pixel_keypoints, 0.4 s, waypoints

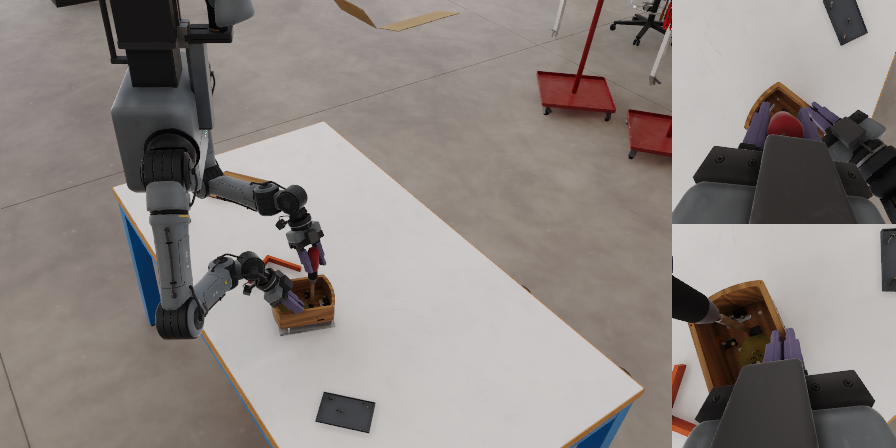R -112 246 1897, 61 62 50, -2 64 -77, 8. L -61 119 1874, 30 90 30, -75 42 -51, 39. Base. Camera 2277, 3 -77 -64

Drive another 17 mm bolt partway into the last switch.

R435589501462616503461630499 L464503500475561505481557495
